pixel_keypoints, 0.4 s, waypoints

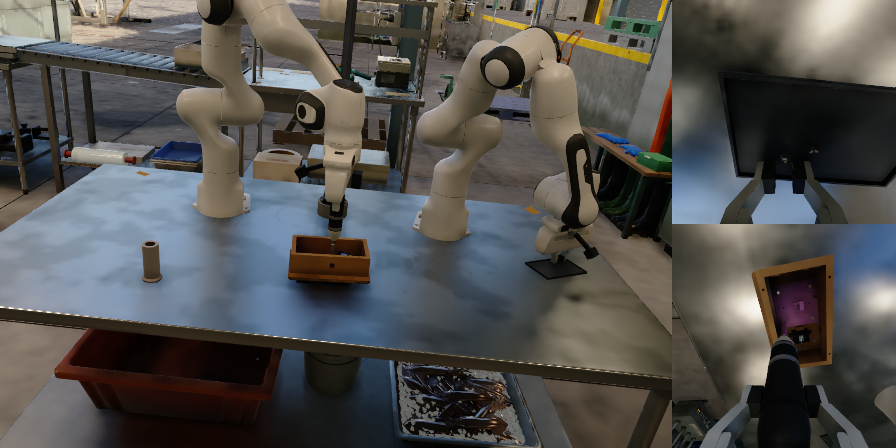R 4 -53 1312, -8 91 40, 14 -39 91, 34. L 660 101 1599, -9 89 44, -88 13 -45, 14. Camera 1460, 9 -91 -40

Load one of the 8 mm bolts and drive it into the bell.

R505396501499472504502462497 L731495500715550499725548501
